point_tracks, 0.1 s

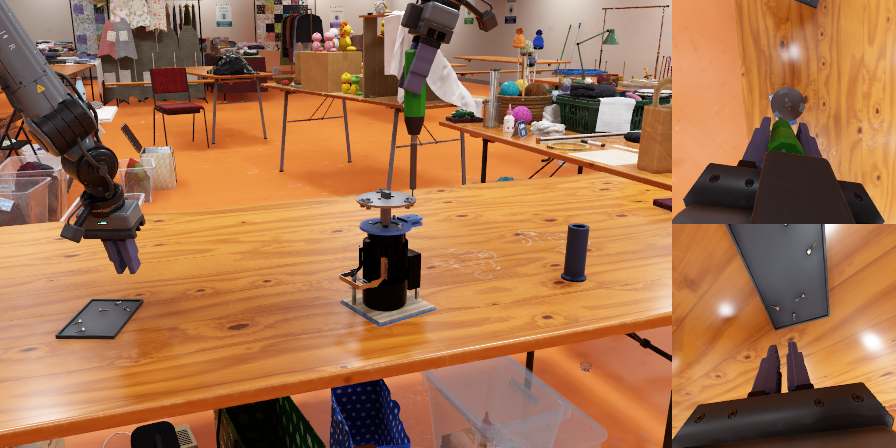R -371 71 1157, 11 82 57, -98 1 18, 14. L 119 -223 1036, -33 91 24, -9 -28 95, 37. Base. Camera 1236, -1 -96 -29
0: (105.8, 207.2, 1.089)
1: (135.3, 263.2, 1.154)
2: (117.7, 263.1, 1.160)
10: (437.4, 7.8, 1.008)
11: (406.4, 81.3, 1.063)
12: (413.5, 84.1, 1.009)
base: (0.000, 0.000, 0.000)

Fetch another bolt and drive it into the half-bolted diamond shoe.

0: (100.4, 222.2, 1.096)
1: (128.8, 277.3, 1.162)
2: (110.0, 276.1, 1.169)
10: (437.6, 7.2, 1.008)
11: (408.7, 81.5, 1.046)
12: (411.2, 82.5, 1.027)
